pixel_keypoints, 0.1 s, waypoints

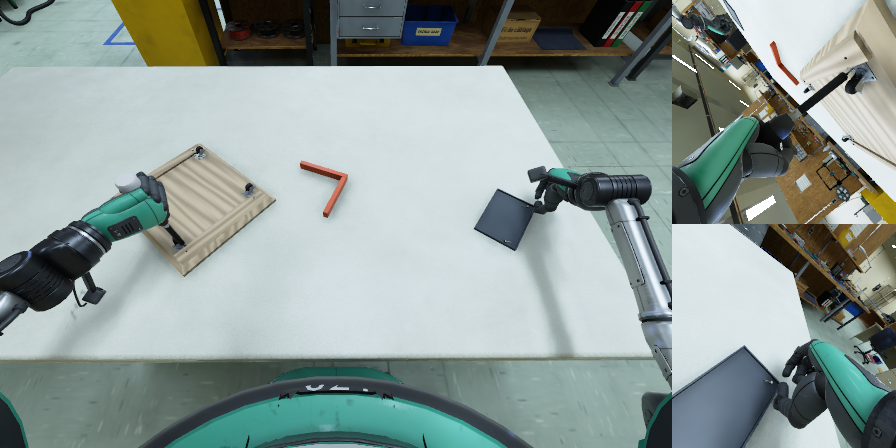R 471 -49 670, 3 48 88, 38 -82 43, 1, tips 18 35 106, 19 59 108, 7 43 74, -10 40 66, -21 39 59. L -342 -77 521, -27 -76 59, -95 12 -28, 0, tips 35 -64 102, 20 -38 67, 5 -37 67, -9 -33 62, -22 -32 59. Base. Head 0 52. Camera 561, 0 -54 -84

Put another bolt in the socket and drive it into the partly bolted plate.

R733418498698471501698464496t500501500i500500500m500500499r500500500l500500499 L305513503308438503320436503t500498500i501492490m500492494r499492493l500490489 B500499500 E500500
